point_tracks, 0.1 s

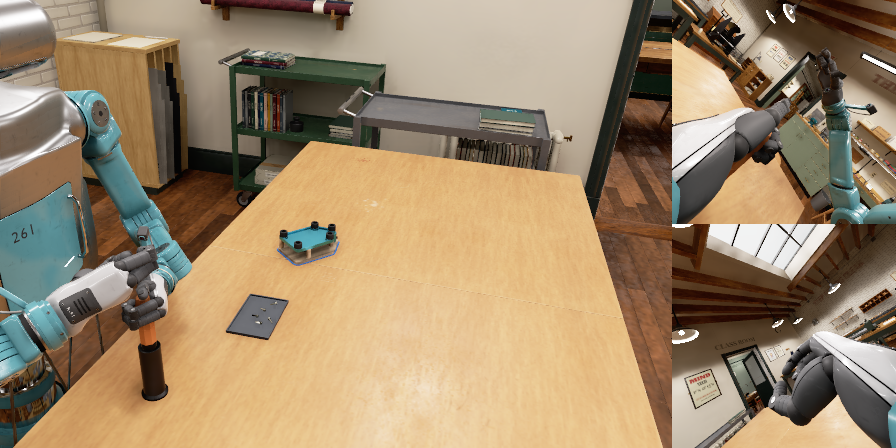R -272 38 802, 25 -42 87, 89 -24 -38, 5, tips 17 33 106, 18 61 108, 7 44 74. L -374 158 957, -64 32 -70, -77 -31 56, 0, tips 66 -95 79, 22 -42 70, 5 -42 70. Base. Camera 783, 4 -89 -45
0: (83.8, 297.3, 0.698)
1: (131.7, 252.7, 0.807)
2: (145.4, 248.8, 0.798)
3: (0.017, 0.033, 0.106)
4: (0.018, 0.061, 0.108)
5: (0.007, 0.044, 0.074)
10: (168.9, 289.6, 1.041)
11: (104.6, 316.4, 0.963)
12: (111.3, 321.3, 0.952)
13: (0.066, -0.095, 0.079)
14: (0.022, -0.042, 0.070)
15: (0.005, -0.042, 0.070)
base: (0.000, 0.000, 0.000)

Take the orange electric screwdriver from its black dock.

0: (84.0, 297.5, 0.698)
1: (131.8, 252.9, 0.807)
2: (145.6, 248.9, 0.798)
10: (169.6, 288.8, 1.042)
11: (105.3, 315.6, 0.963)
12: (112.1, 320.5, 0.952)
13: (0.064, -0.095, 0.079)
14: (0.022, -0.043, 0.065)
15: (0.005, -0.043, 0.064)
